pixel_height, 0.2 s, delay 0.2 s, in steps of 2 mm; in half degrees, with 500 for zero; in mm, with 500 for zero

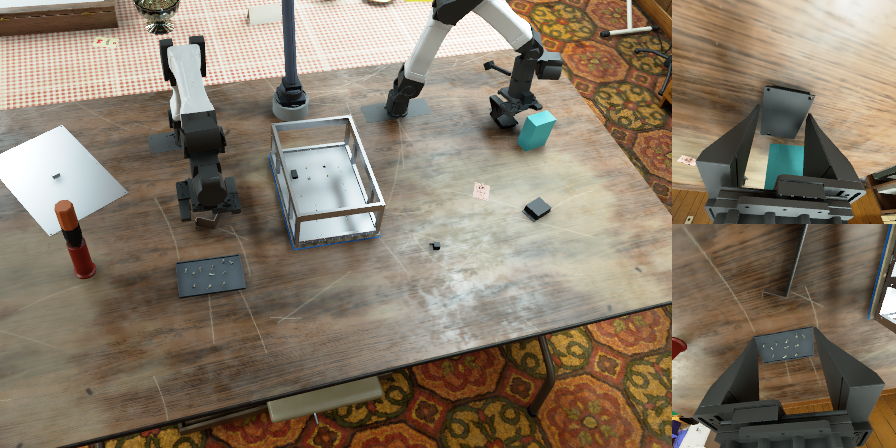R -180 1184 993, 3 100 -1, 97 -2 25, 75. L 604 1290 1483, 7 98 -17, 93 0 37, 61. Camera 2071, 7 78 63, 100 -9 0

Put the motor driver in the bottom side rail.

L502114387500500500500
